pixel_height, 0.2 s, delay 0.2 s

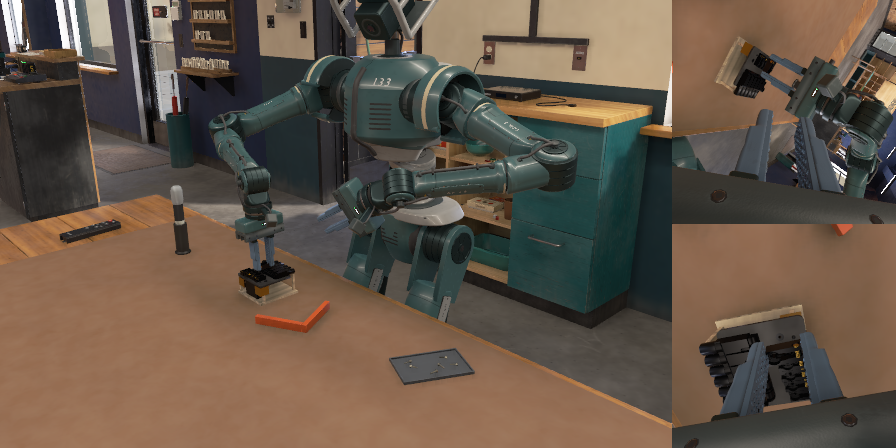R -193 615 1495, 4 100 -1, -76 2 -65, 28. L -31 468 1355, -69 51 51, -52 -84 14, 20. Base. Camera 722, -1 33 94, 100 3 0

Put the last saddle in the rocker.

R262270083501502504472 L326222254500500500500 B500500500
